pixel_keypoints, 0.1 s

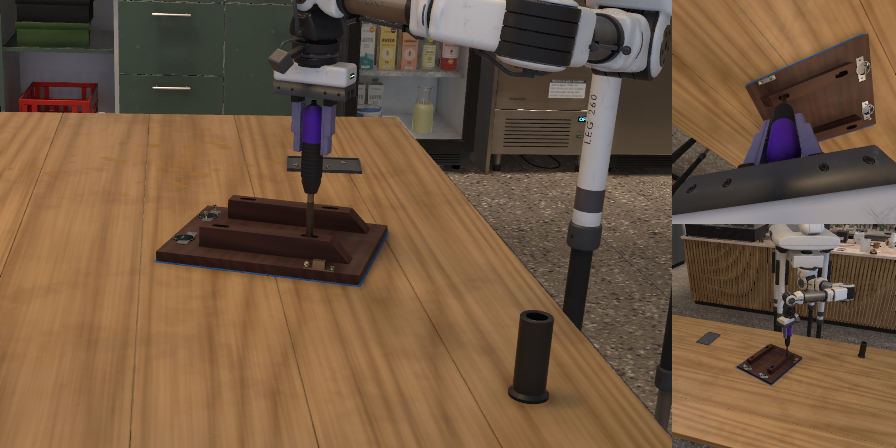R -34 -116 1632, -4 95 31, -93 -15 33, 31. Base. Camera 591, 5 -95 -31

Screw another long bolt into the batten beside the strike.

R479261501483384504470382497
